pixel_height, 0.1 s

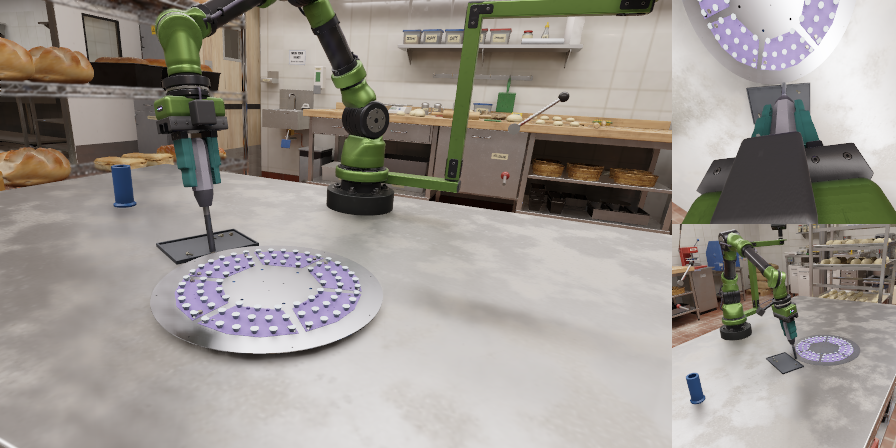R -209 134 629, 15 98 -15, -69 0 -73, 30. Camera 263, 2 30 95, 100 -5 0

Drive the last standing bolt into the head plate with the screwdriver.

R201180125500500500470
